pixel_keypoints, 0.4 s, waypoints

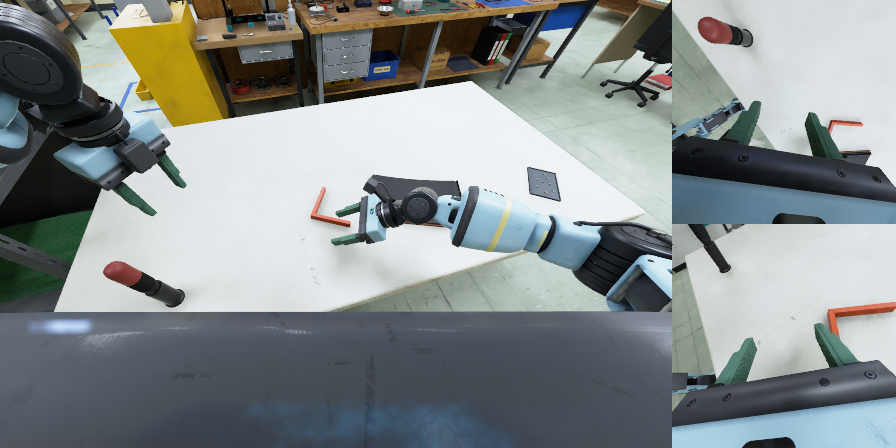R 8 8 582, -82 23 52, 12 -82 56, 78. L -308 -53 398, 0 56 83, 40 -76 51, 60. Base. Head 0 56. Camera 1363, 0 -56 -83

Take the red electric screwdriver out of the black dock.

R545486500 L270365499 B456562500
